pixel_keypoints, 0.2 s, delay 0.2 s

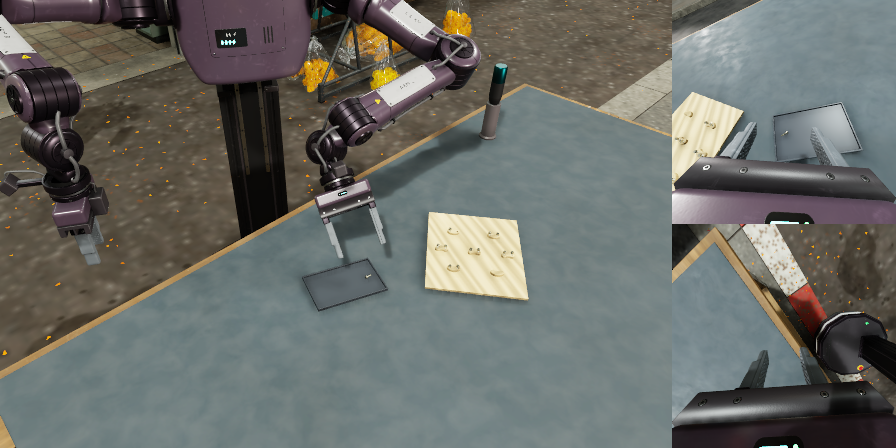R -422 41 923, 1 77 64, -23 -62 75, 44. L 48 43 1047, 32 94 -8, -95 32 1, 77. Base. Camera 772, -1 -77 -64

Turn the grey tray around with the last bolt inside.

R237452500 L504450469489546515550530471 B500500500
